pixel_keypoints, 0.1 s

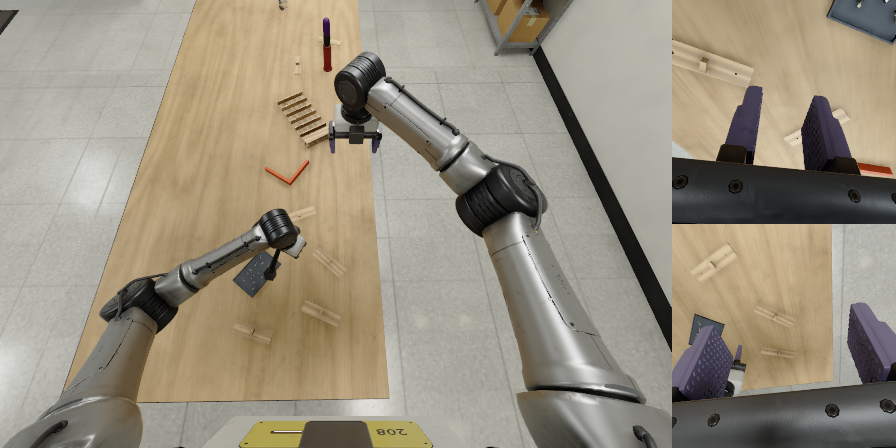R 45 -201 605, 0 36 93, 100 0 0, 94. L -137 76 730, 0 37 93, -88 -45 18, 35. Base. Head 0 69. Camera 1612, 0 -37 -93

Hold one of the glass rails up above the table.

R520322500 L466523532463534528477549526 B500500500
